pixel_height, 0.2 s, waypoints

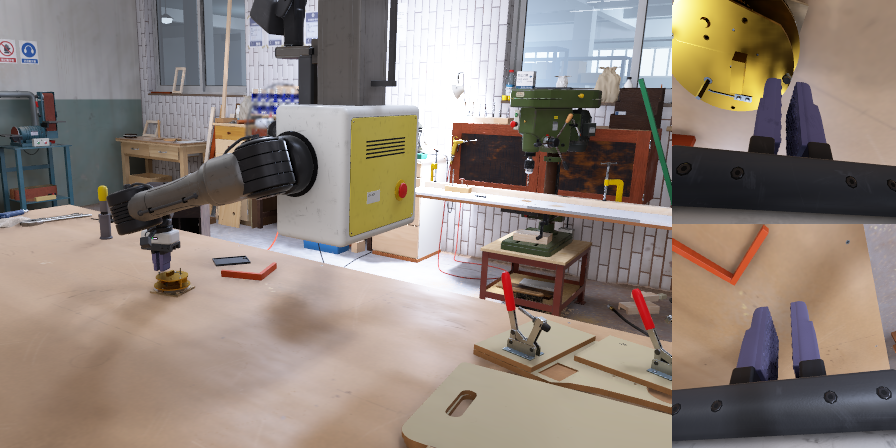R -169 296 1836, 4 100 -7, 83 0 56, 14. L -490 491 1609, 0 100 0, -96 0 28, 9. Base. Camera 557, 0 22 98, 100 -1 0

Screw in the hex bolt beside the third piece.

L161265066500494500501
